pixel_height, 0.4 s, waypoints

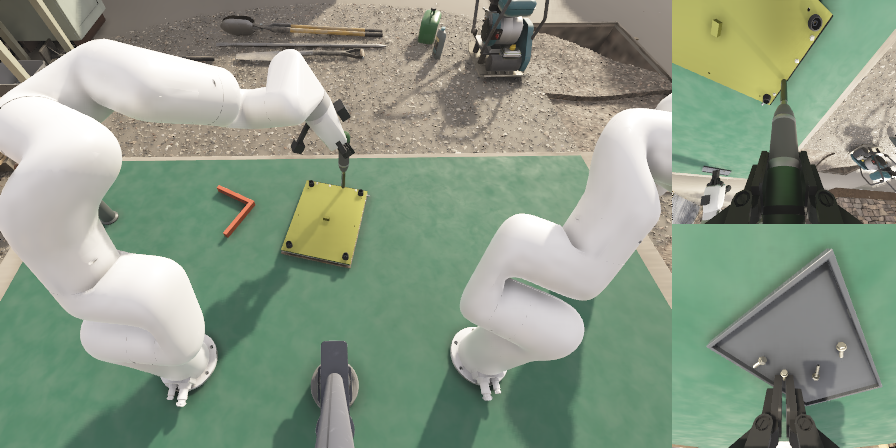R 682 764 455, -29 93 -24, 64 0 -76, 4. L 20 598 633, 44 89 14, -31 0 95, 29. Camera 795, 0 84 55, 100 0 0

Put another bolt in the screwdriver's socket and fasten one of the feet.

R585236031500500500502 L342146191500500500471
